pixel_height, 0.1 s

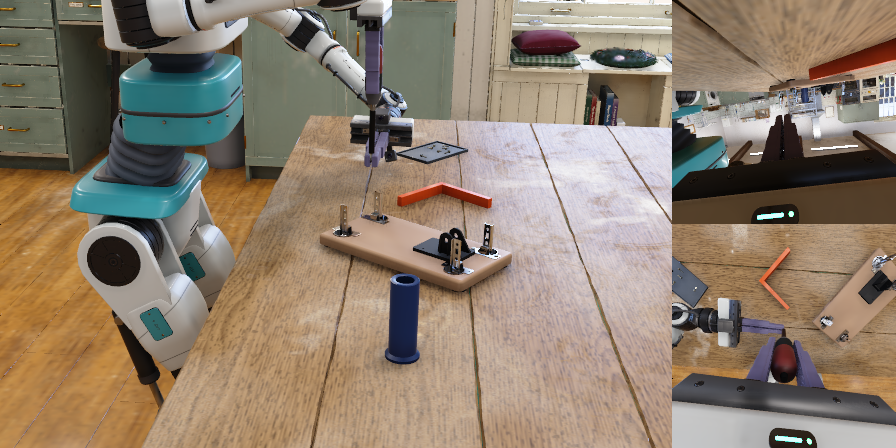R 76 381 1699, 1 100 0, -18 0 -98, 33. L 75 533 1713, -19 14 -97, 98 0 -19, 3. Base. Camera 619, 0 36 93, 100 -1 0

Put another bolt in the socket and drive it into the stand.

R373085236500500500467 L371157089495500501503 B500500500
